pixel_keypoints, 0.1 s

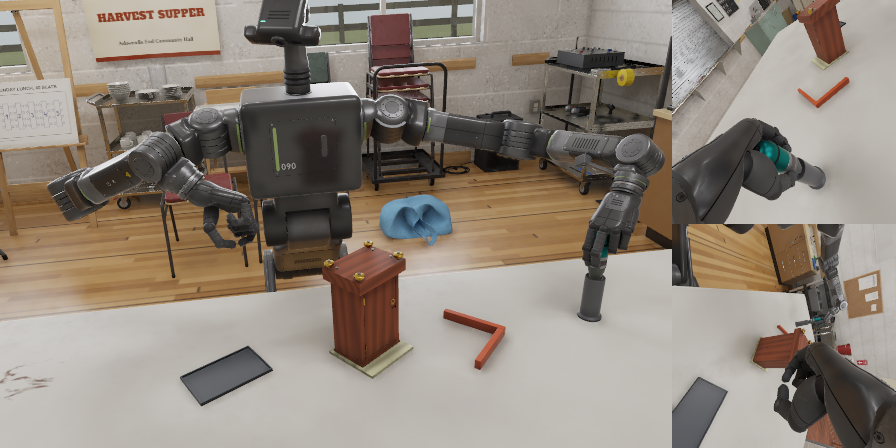R -180 47 980, 28 96 -7, 88 -23 42, 0, tips 18 37 106, 19 56 107, 6 43 75, -10 40 66, -21 39 60. L 531 69 1074, 0 92 39, 67 -29 68, 26, tips 15 -27 124, 23 -67 125, 6 -69 124, -10 -43 56, -21 -42 51. Base. Camera 654, -5 -92 -40

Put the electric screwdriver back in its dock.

R386444500t500500499m500500500r500500500l500500499 L769470501760548496756556505t503473490i498513496m499513496r500501500l500500500 B500500500
